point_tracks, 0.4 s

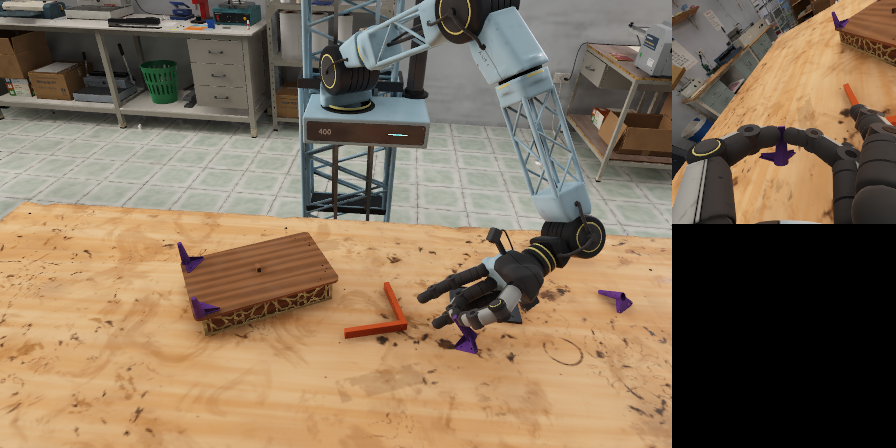R 214 168 791, -83 53 -18, -22 -1 97, 3, tips 0 -17 158, 30 94 176, 0 9 161, -30 95 176. Camera 702, 2 -83 -56
0: (507.8, 280.8, 0.812)
1: (459.5, 319.7, 0.779)
2: (453.1, 316.8, 0.802)
3: (0.000, -0.017, 0.158)
4: (0.030, 0.094, 0.176)
5: (0.000, 0.009, 0.161)
6: (-0.030, 0.095, 0.176)

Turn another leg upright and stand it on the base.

0: (507.5, 301.8, 0.797)
1: (457.1, 339.0, 0.761)
2: (450.1, 333.5, 0.779)
3: (0.000, -0.009, 0.153)
4: (0.030, 0.095, 0.176)
5: (0.000, -0.002, 0.154)
